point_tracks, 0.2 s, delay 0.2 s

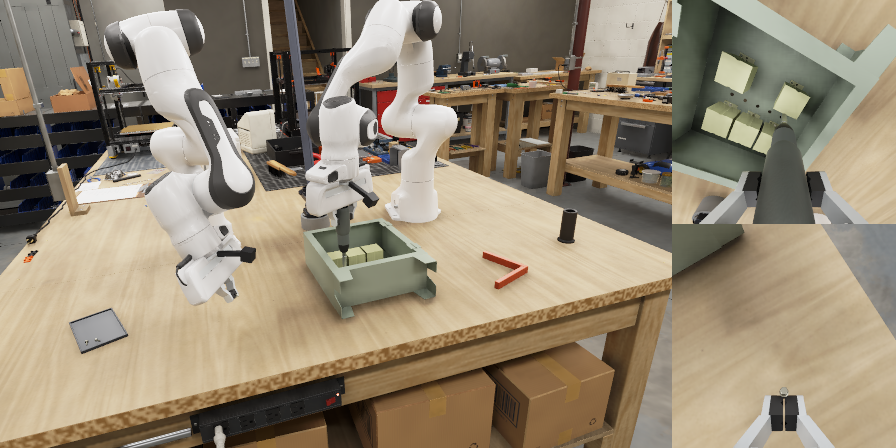R -230 153 972, 47 85 24, -22 38 -90, 2. L 16 -15 1103, 5 93 37, -69 30 -66, 37. Camera 582, -5 -93 -37
0: (199.8, 247.1, 0.943)
1: (231.6, 290.7, 0.982)
2: (227.2, 295.9, 0.963)
10: (339.5, 169.7, 1.058)
11: (333.6, 220.2, 1.084)
12: (349.2, 213.6, 1.121)

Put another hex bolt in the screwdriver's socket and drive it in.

0: (199.7, 247.1, 0.944)
1: (231.3, 290.8, 0.982)
2: (227.3, 295.6, 0.963)
10: (338.6, 145.2, 1.037)
11: (333.9, 196.8, 1.066)
12: (347.2, 191.9, 1.097)
